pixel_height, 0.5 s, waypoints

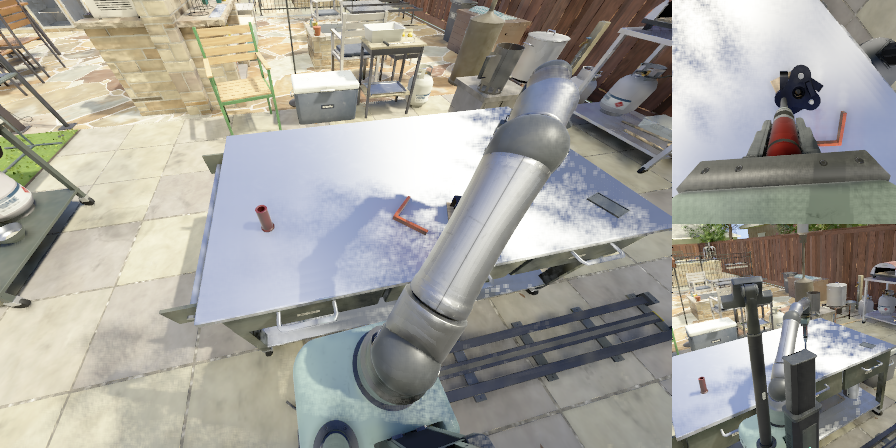R 497 426 589, 0 100 -1, -55 -1 -84, 33. Base. Head -13 52. Camera 653, 0 78 62, 100 0 0

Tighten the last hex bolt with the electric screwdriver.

R493161220500500500490
